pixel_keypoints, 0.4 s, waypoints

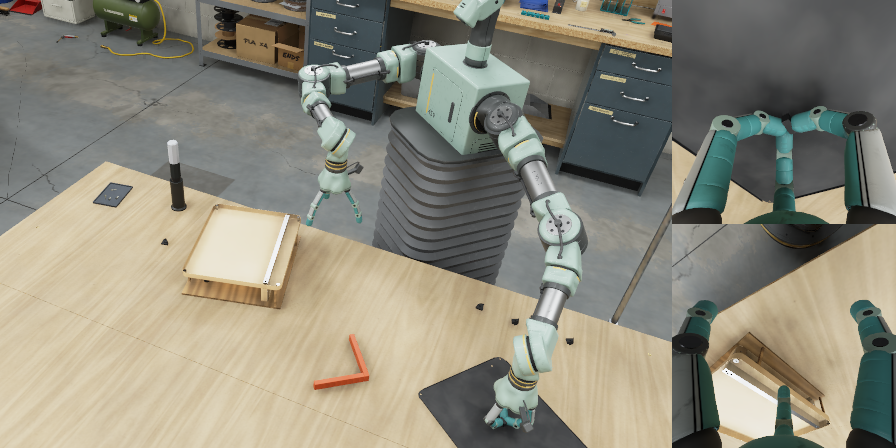R -12 -35 1736, -8 79 61, 19 62 -77, 142, tips 0 -82 147, 72 41 146, -71 41 147. L 380 447 1368, -7 78 62, -87 25 -42, 3, tips 0 16 132, 4 -3 133, -6 -3 132. Base. Camera 1162, 8 -79 -61

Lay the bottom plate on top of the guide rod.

R498428500490456500500506500i500500500m500500500 L696685439675743441686736444t500486491i482511481m518510483 B500500500
